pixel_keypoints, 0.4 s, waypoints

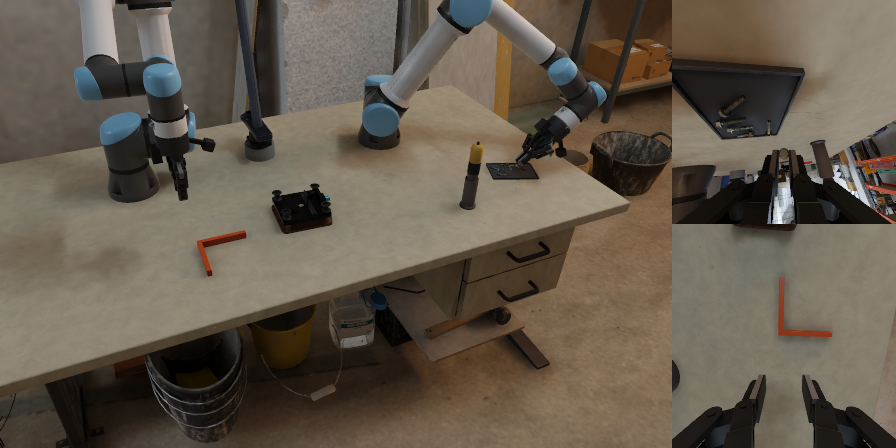R -379 -91 1406, -1 81 59, 40 54 -74, 40. L 590 -208 1808, -72 68 16, 23 45 -86, 11. Camera 1715, 1 -81 -59

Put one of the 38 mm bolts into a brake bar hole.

R337378500 L691354477663396480661396477
